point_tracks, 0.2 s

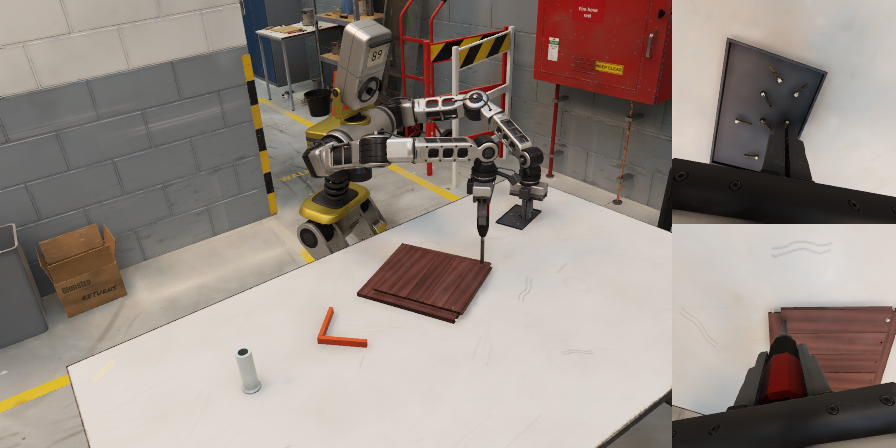R 418 -19 1587, 11 87 48, -34 49 -80, 32. L 648 -31 1901, 9 88 47, 79 22 -57, 2. Base. Camera 982, -11 -87 -49
0: (483.3, 177.8, 1.529)
1: (483.5, 211.9, 1.608)
2: (481.2, 220.7, 1.566)
10: (528.1, 181.8, 1.844)
11: (528.8, 214.7, 1.894)
12: (522.5, 213.3, 1.907)
base: (0.000, 0.000, 0.000)

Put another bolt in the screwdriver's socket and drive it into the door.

0: (483.5, 179.9, 1.532)
1: (482.7, 216.4, 1.598)
2: (481.9, 219.8, 1.582)
10: (527.9, 178.5, 1.839)
11: (528.3, 211.9, 1.887)
12: (522.6, 210.6, 1.899)
